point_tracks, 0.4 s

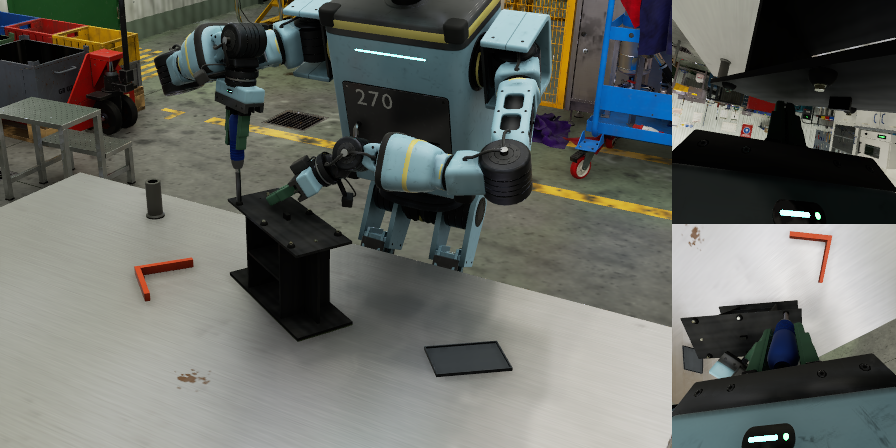R -207 -171 1853, -12 93 34, -63 -33 70, 29. L -130 -54 1890, -81 41 43, -26 41 -88, 2. Base. Camera 966, 1 -91 -42
0: (239.4, 83.0, 1.812)
1: (241.4, 143.6, 1.836)
2: (228.3, 137.2, 1.870)
10: (318.6, 172.4, 1.838)
11: (271.4, 199.2, 1.880)
12: (274.7, 195.3, 1.899)
base: (0.000, 0.000, 0.000)

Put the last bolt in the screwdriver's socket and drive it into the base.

0: (239.2, 85.4, 1.814)
1: (237.6, 144.0, 1.848)
2: (232.2, 141.3, 1.862)
10: (318.2, 178.4, 1.842)
11: (271.1, 205.1, 1.883)
12: (274.5, 201.0, 1.903)
